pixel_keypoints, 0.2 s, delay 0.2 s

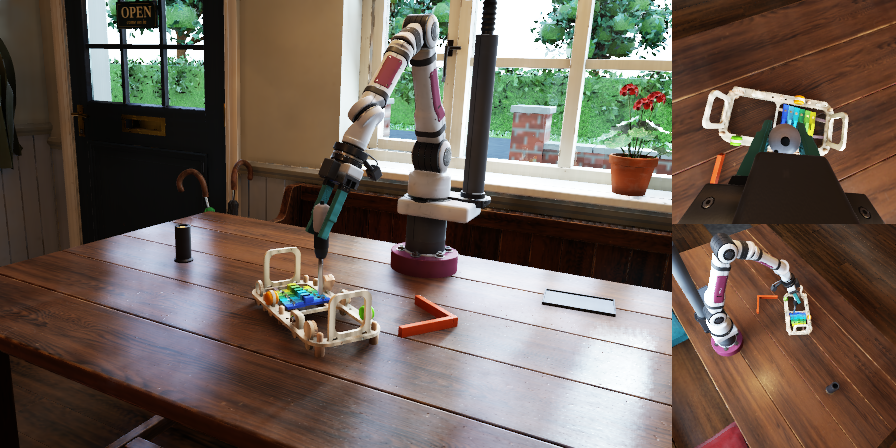R -35 12 1137, -39 92 -2, -56 -22 80, 35. Camera 471, 3 -97 -24

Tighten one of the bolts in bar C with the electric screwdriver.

R508424504486509514480506490
